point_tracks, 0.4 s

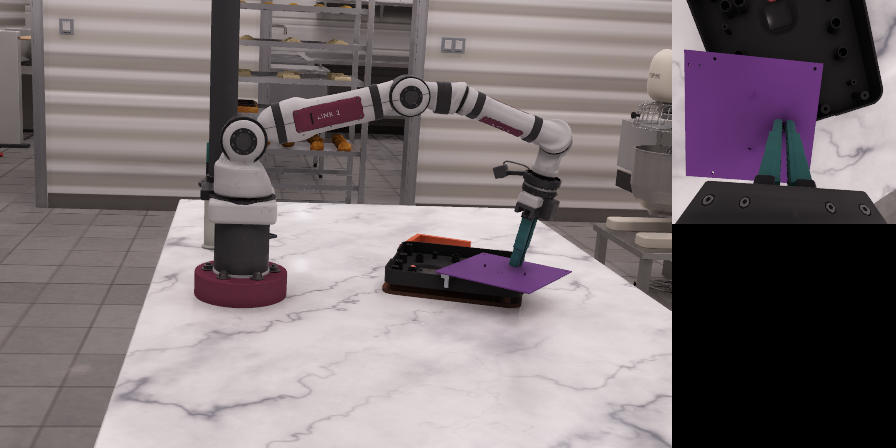R 346 68 1691, -22 92 34, 59 -15 79, 6. Camera 498, 5 -97 -22
0: (534.3, 200.4, 1.651)
1: (513.2, 259.7, 1.681)
2: (518.9, 257.3, 1.701)

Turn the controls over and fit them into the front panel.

0: (529.5, 173.8, 1.645)
1: (509.2, 232.9, 1.683)
2: (515.7, 231.6, 1.696)
